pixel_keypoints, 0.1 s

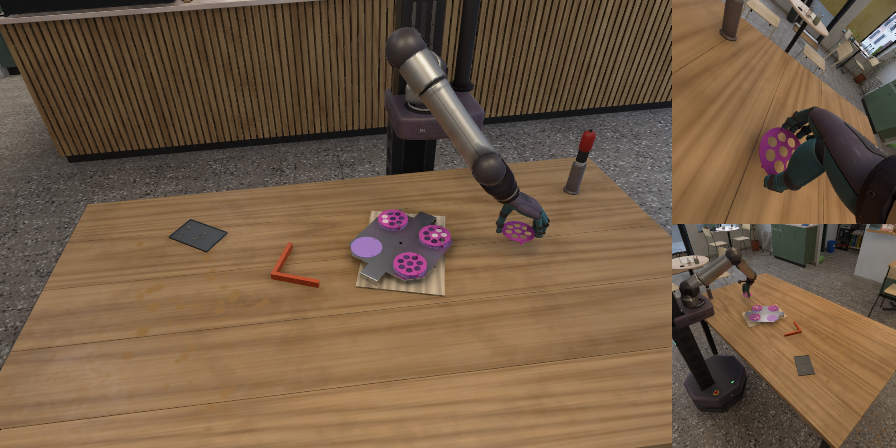R 488 12 1247, 5 76 65, 100 -4 -4, 80, tips 15 -1 124, 21 93 126, 4 95 125, -13 90 121, -28 90 109. Base. Camera 877, -4 -78 -62

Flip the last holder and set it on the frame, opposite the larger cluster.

R669455481645512481676508484t500509501i499496500m500496500r500499500 B500500500
